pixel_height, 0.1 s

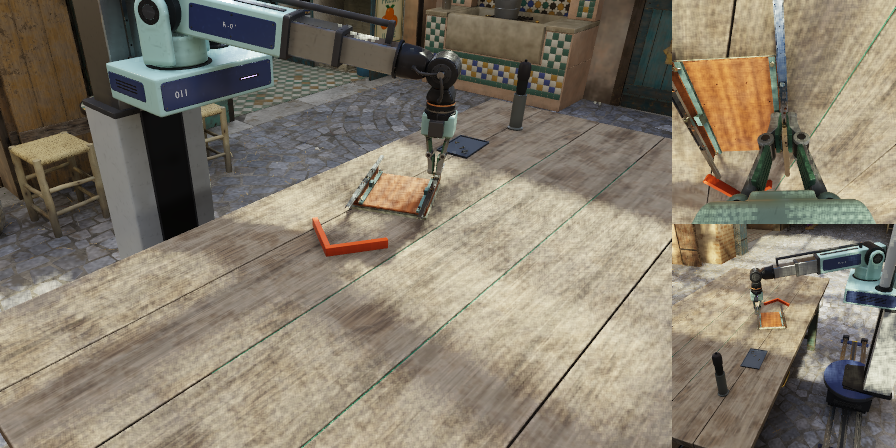R 231 527 1193, 1 100 1, 94 0 -33, 6. Base. Camera 610, 0 50 87, 100 0 0

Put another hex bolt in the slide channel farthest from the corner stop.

R434168080498499500501 B500500500
